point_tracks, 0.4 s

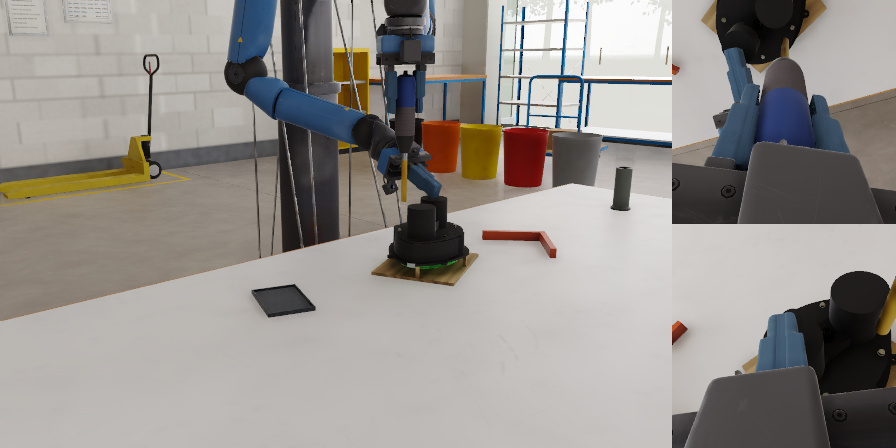R 187 -69 1231, 52 57 -64, -83 16 -53, 0. L 124 -212 1153, 2 97 25, -99 6 -15, 39. Base. Camera 389, -1 -97 -25
0: (396.2, 156.0, 1.308)
1: (436.1, 186.7, 1.237)
2: (428.3, 188.0, 1.226)
10: (404.4, 36.1, 1.123)
11: (387.8, 105.8, 1.149)
12: (419.3, 104.9, 1.158)
base: (0.000, 0.000, 0.000)

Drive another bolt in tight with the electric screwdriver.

0: (395.8, 157.8, 1.309)
1: (435.2, 189.7, 1.239)
2: (427.5, 191.0, 1.228)
10: (401.6, 47.4, 1.111)
11: (395.5, 117.2, 1.140)
12: (406.4, 116.9, 1.143)
